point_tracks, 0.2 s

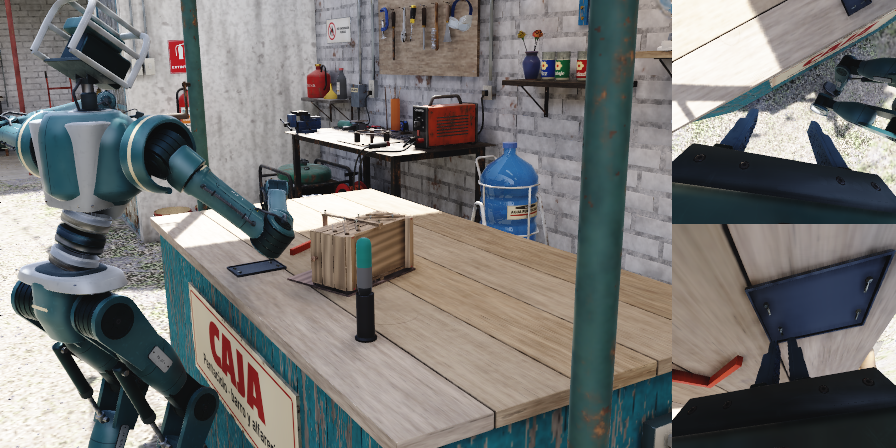R -195 78 2036, -15 81 56, -89 14 -44, 12. L -646 -189 2212, 36 92 14, -26 24 -93, 69. Base. Camera 599, -3 -97 -24
0: (272.3, 216.2, 1.968)
1: (273.3, 248.9, 2.043)
2: (262.9, 250.7, 2.029)
10: (116.2, 127.8, 2.196)
11: (123.6, 165.7, 2.170)
12: (138.8, 161.2, 2.254)
base: (0.000, 0.000, 0.000)

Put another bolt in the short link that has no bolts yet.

0: (275.3, 221.0, 1.958)
1: (274.0, 250.7, 2.042)
2: (263.7, 252.4, 2.027)
10: (116.2, 127.8, 2.196)
11: (123.7, 165.7, 2.170)
12: (138.8, 161.2, 2.254)
